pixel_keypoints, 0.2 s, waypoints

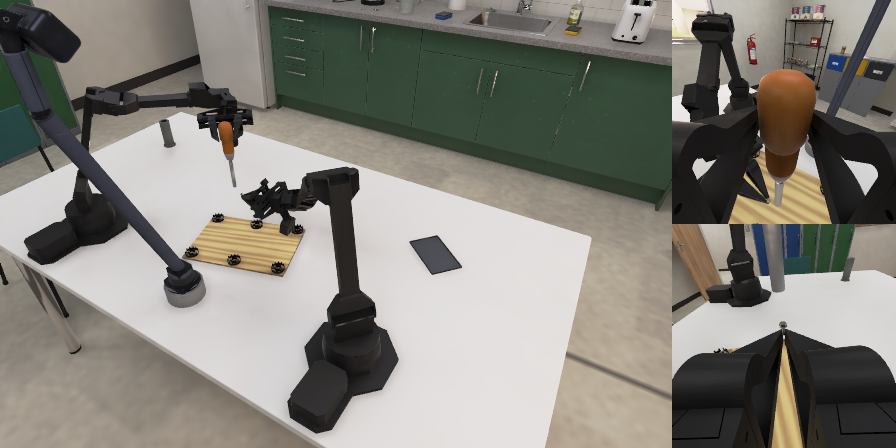R -266 -75 1288, -88 -5 47, 42 -55 72, 2. L -292 -228 1171, 19 72 -66, -98 12 -15, 37. Camera 1633, 0 -79 -62

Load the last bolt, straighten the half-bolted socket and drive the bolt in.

R438460503404458505407455500 L390337504382376505400373504
